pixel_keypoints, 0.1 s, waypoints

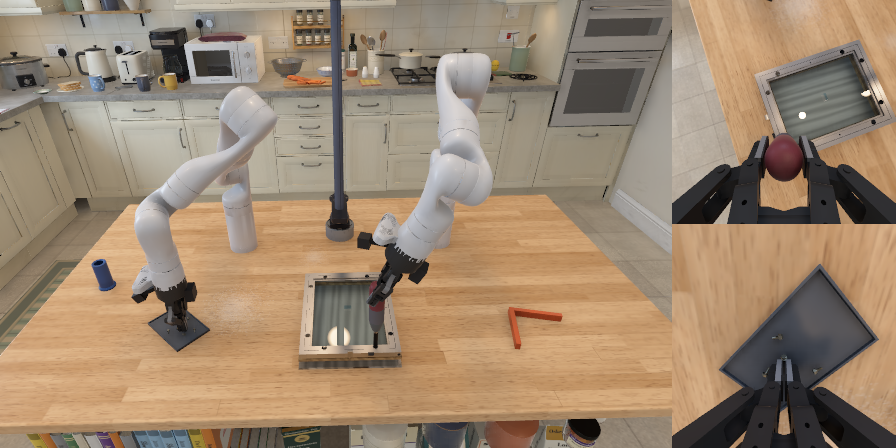R -401 256 1077, 2 86 52, -7 -52 85, 2. L 89 143 884, -39 70 60, 33 -50 80, 34. Camera 798, -2 -86 -52

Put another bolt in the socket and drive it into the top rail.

R336593501346649504347643498 L568549508541600491539609522
